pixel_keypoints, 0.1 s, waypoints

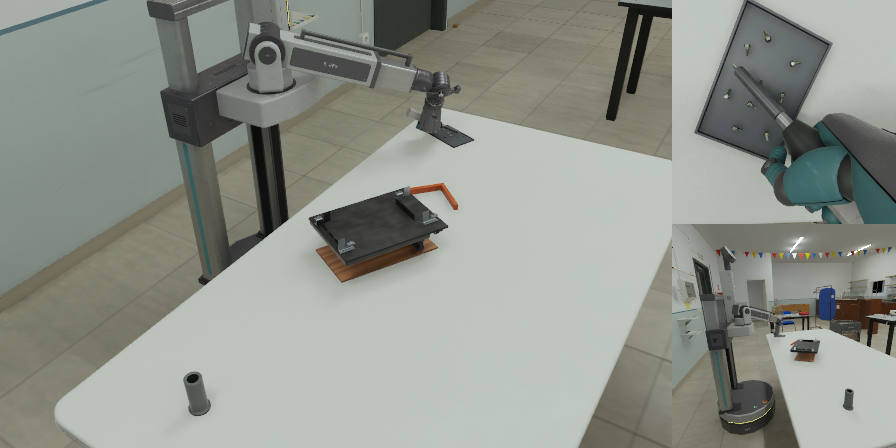R 327 -366 2372, -24 -5 97, 13 99 8, 0, tips 36 66 101, 19 31 73, 6 29 74, -8 26 70, -20 27 69. Base. Camera 1103, -4 -82 -57

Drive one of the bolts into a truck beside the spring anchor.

R599342498586345498586353498t498507496i501499487m500500498r500503482l502500482 B500500500
